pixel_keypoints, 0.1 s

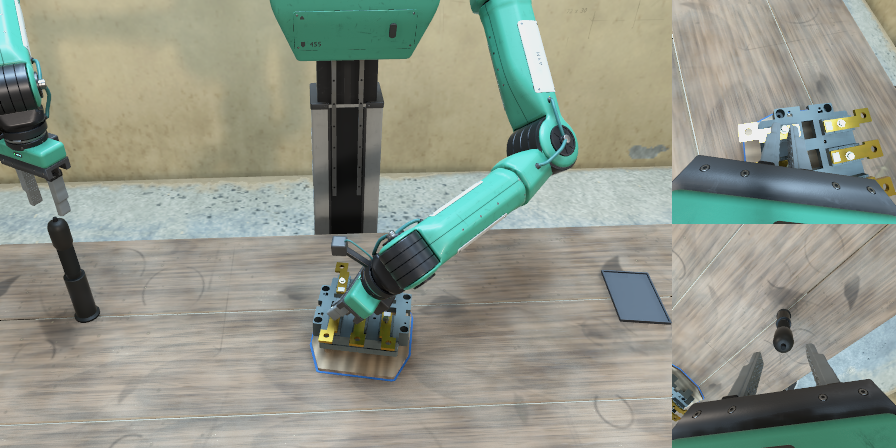R -494 -37 1052, 0 80 59, -89 -27 37, 58. L 3 151 1082, -52 46 72, 44 -57 69, 11. Camera 864, 0 -80 -60

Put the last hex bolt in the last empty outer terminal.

R193374500 L545593504504622498499633505
